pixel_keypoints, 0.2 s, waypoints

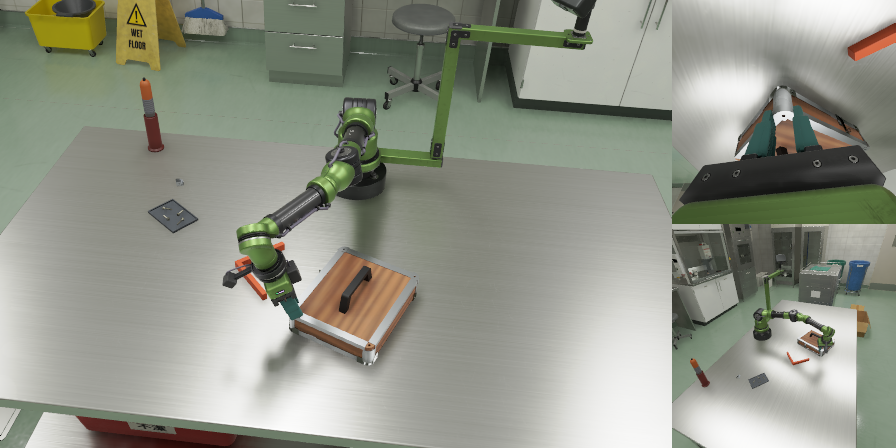R -91 175 1385, 29 67 68, -28 -62 73, 27. Camera 1092, 3 -77 -64

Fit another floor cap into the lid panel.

R436569501460638496453607504
